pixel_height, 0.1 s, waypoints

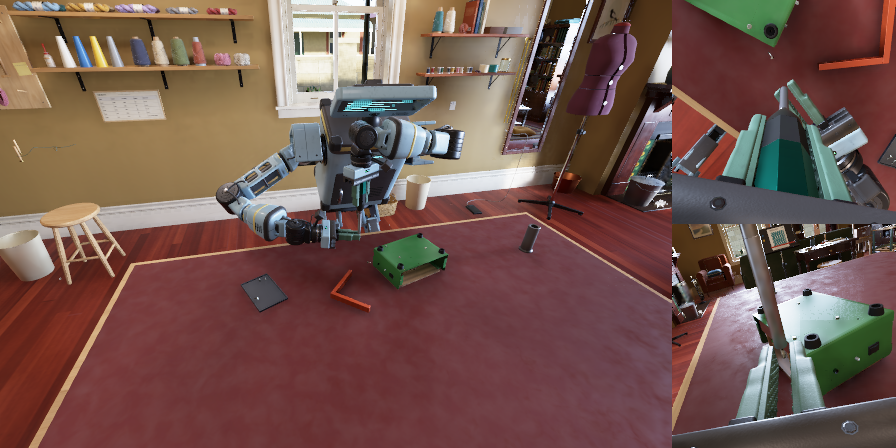R 70 564 878, 100 9 3, 3 0 -100, 12. L 79 429 878, 1 100 1, -74 1 -67, 31. Base. Camera 688, 0 51 86, 100 0 0

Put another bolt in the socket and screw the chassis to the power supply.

R352234124500500499500 L359198262500499500484 B500501500
